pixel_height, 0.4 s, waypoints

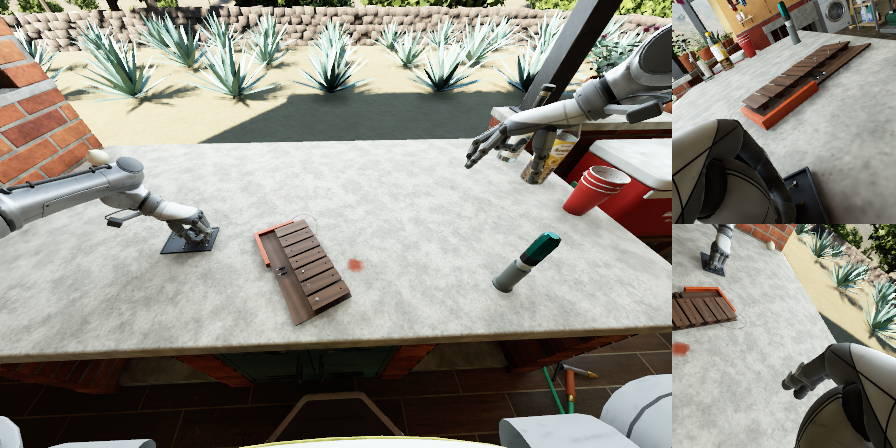R 357 268 420, 0 100 0, -79 0 61, 104, tips 9 -10 133, 26 112 135, 7 112 136, -11 43 71. L -420 542 444, 17 98 -13, -98 15 -17, 0, tips 19 -44 122, 20 -58 123, 7 -47 80, -11 -44 71. Base. Camera 549, 0 72 69, 100 0 0

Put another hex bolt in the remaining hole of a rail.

R500169281500500500499t500500501i500500500m500500500r500501498 L200241006500500501501t500497499i500503499m500500495r500500495 B500500500
